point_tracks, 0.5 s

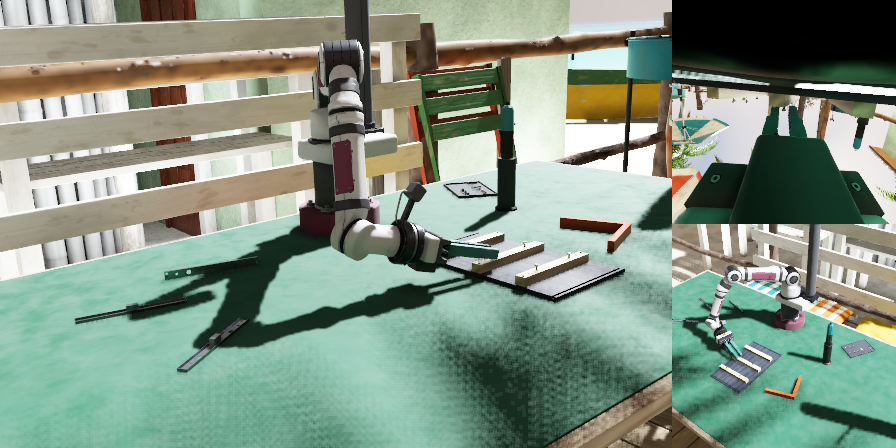R 247 45 1156, 91 10 41, -38 -23 90, 13. Camera 396, -5 -96 -26
0: (423.1, 243.6, 1.107)
1: (491.5, 253.0, 1.141)
2: (480.0, 247.7, 1.171)

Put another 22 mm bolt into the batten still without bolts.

0: (423.4, 243.6, 1.107)
1: (491.2, 252.9, 1.142)
2: (480.5, 247.9, 1.170)
